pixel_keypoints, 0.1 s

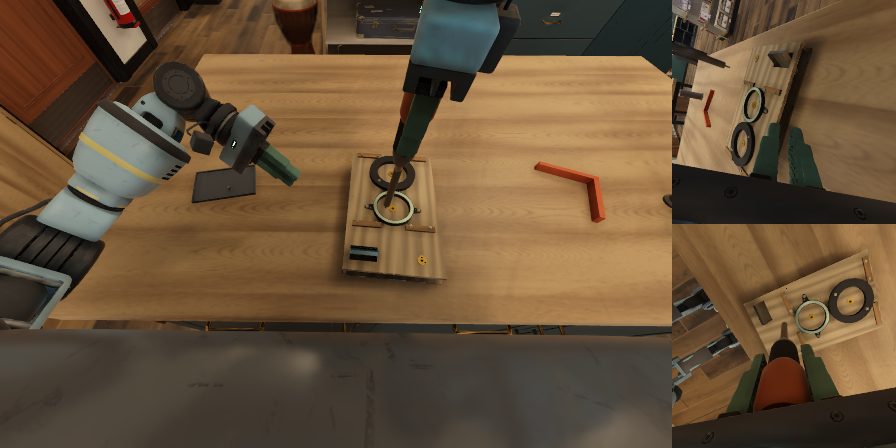R 86 -106 271, -3 50 86, 27 -83 49, 37. L -86 -91 449, 76 57 33, -61 42 67, 11. Base. Camera 454, 0 -51 -86

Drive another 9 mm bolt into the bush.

R642177509584386539586368473 L392360495443433522449426514 B500500500
